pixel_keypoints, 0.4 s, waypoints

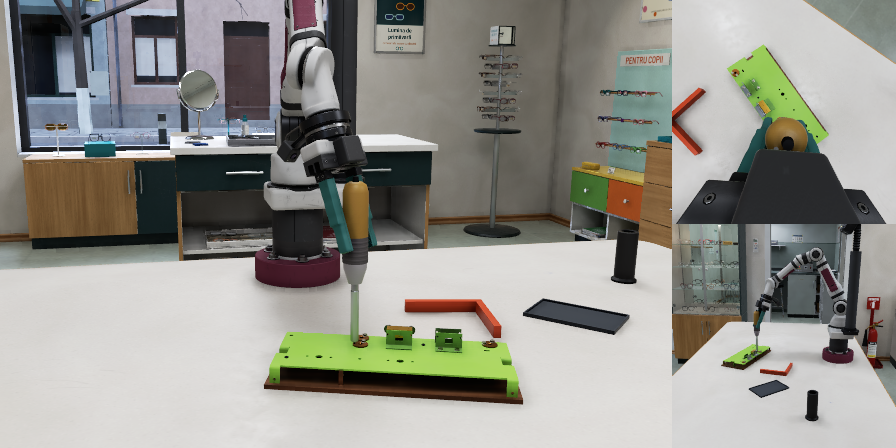R 28 23 919, 26 96 -8, -73 14 -67, 34. Camera 385, 1 -98 -20

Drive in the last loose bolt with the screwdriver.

R497401501525527489514531513
